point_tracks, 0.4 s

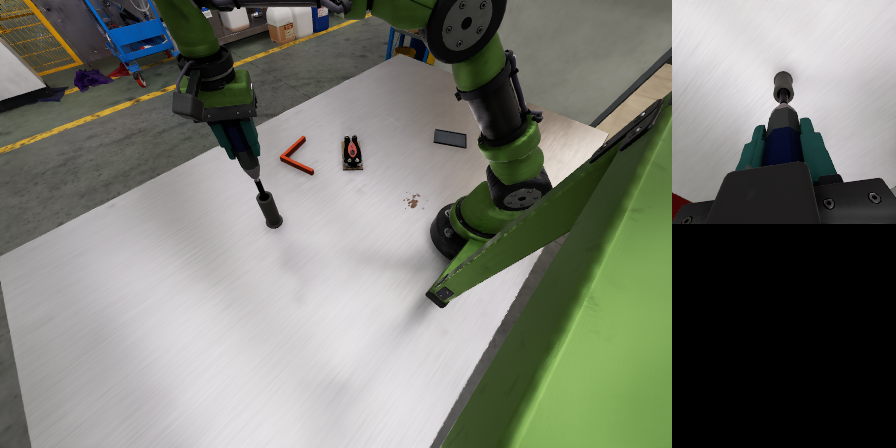R -175 -143 423, 0 53 85, 98 -15 9, 34. Camera 532, 0 -54 -84
0: (213.1, 79.2, 0.322)
1: (227.7, 149.3, 0.421)
2: (257.2, 145.8, 0.426)

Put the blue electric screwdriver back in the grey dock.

0: (227.9, 113.6, 0.365)
1: (246.4, 168.8, 0.465)
2: (256.4, 167.6, 0.467)
